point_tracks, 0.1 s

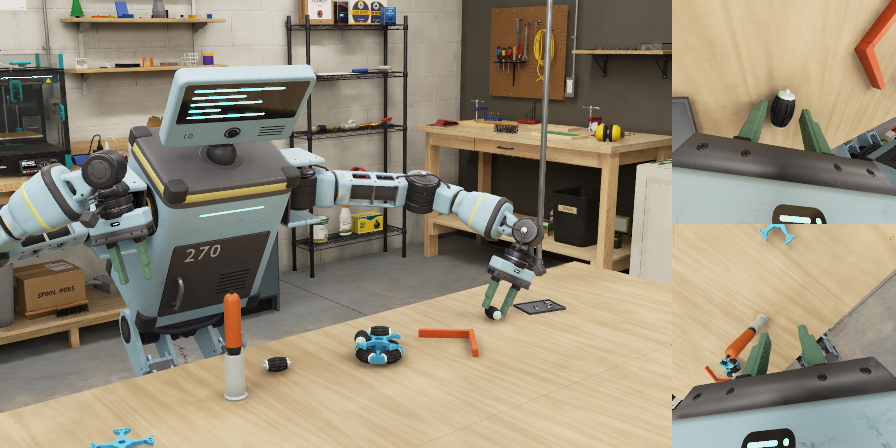R -381 97 1560, 23 96 18, -97 21 16, 39. L 407 213 2100, -40 92 6, -86 -35 -38, 46. Base. Camera 707, -1 -98 -22
0: (116.9, 213.7, 1.539)
1: (148.9, 271.1, 1.556)
2: (120.4, 277.2, 1.565)
10: (513.2, 263.2, 2.093)
11: (484.0, 302.1, 2.087)
12: (504.1, 310.0, 2.112)
base: (0.000, 0.000, 0.000)

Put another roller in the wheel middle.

0: (116.9, 213.7, 1.539)
1: (148.9, 271.1, 1.556)
2: (120.3, 277.2, 1.565)
10: (512.8, 265.1, 2.094)
11: (484.2, 304.3, 2.089)
12: (503.1, 311.7, 2.112)
